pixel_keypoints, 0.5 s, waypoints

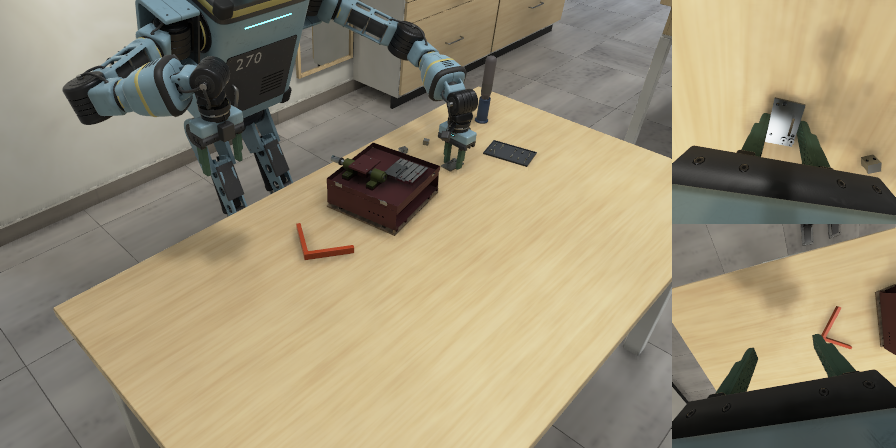R -261 -141 1342, 0 78 62, 72 -44 54, 77. L 371 -196 1848, -1 78 62, -65 -47 59, 39. Base. Camera 1768, 0 -78 -62

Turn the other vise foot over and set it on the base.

R389330519391409534423369523 L616332477605380476617389479
